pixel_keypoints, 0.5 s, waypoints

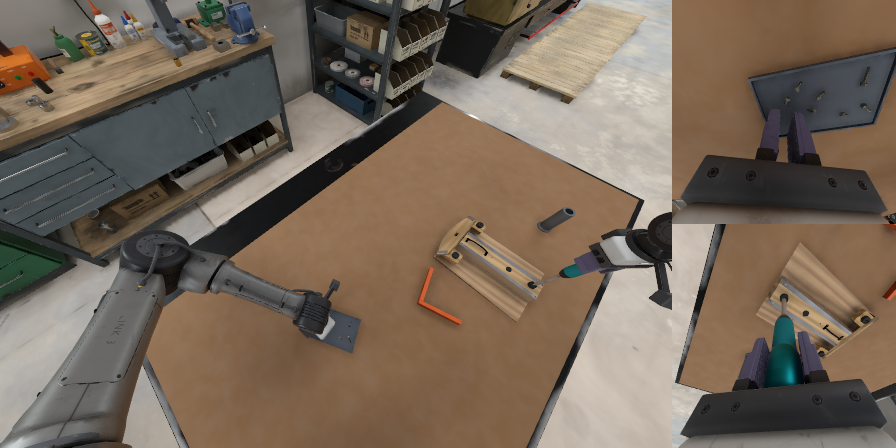R 608 96 532, 0 49 87, -100 1 0, 34. L -53 290 663, 0 50 86, 76 56 -33, 14. Base. Head 0 60. Camera 753, 0 -50 -87

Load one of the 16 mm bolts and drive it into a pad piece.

R810532524754562519746562519 L478636500 B500500500 E503499
